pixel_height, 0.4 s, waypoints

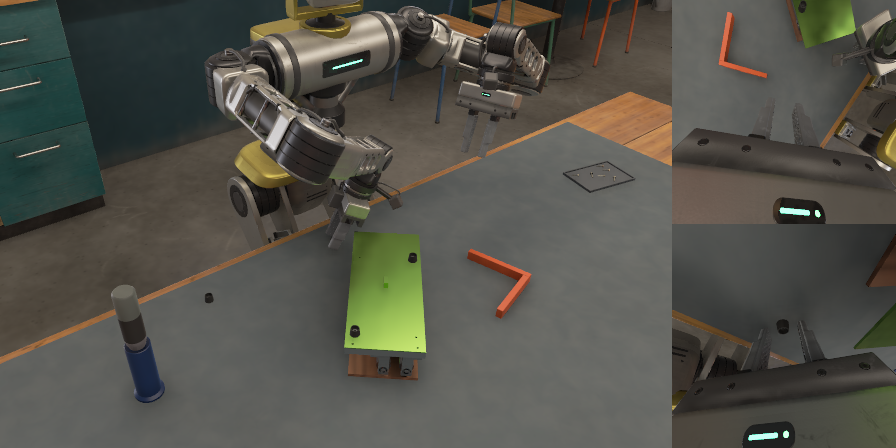R -1 766 1012, -37 93 -5, 13 0 -99, 38. L 277 572 1047, -21 92 -32, -82 0 57, 26. Base. Camera 785, 0 59 81, 100 -1 0

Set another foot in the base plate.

R332236020500501500462 B500500500
